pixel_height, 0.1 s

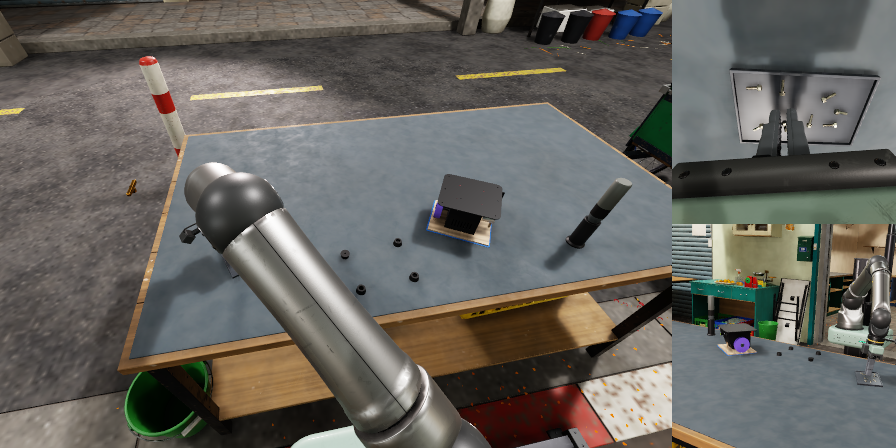R -260 670 549, 9 99 8, -67 0 75, 6. Base. Camera 693, 0 71 70, 100 0 0

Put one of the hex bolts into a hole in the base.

R246245046494494498494 B500500500
